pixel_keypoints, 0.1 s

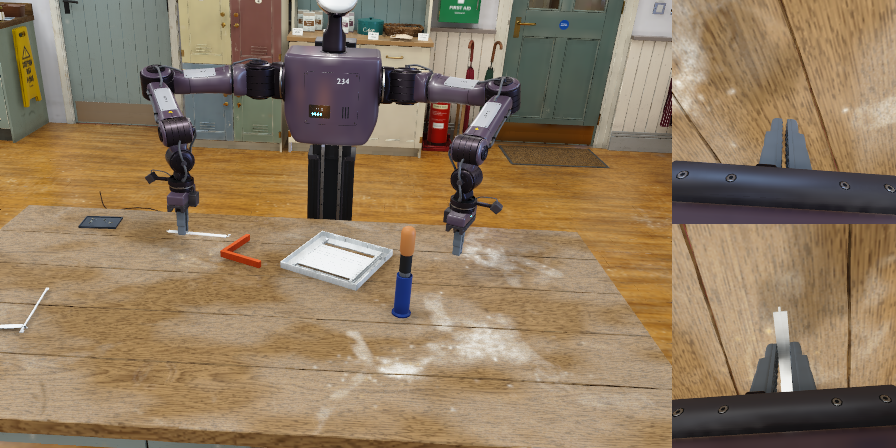R -431 14 1788, -6 91 41, 10 -40 91, 12. L 329 70 1719, -3 90 42, -48 36 -80, 4. Base. Camera 862, 4 -91 -42

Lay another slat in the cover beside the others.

R365447505365509506367503502 L625477500618541498622534502 B500500500
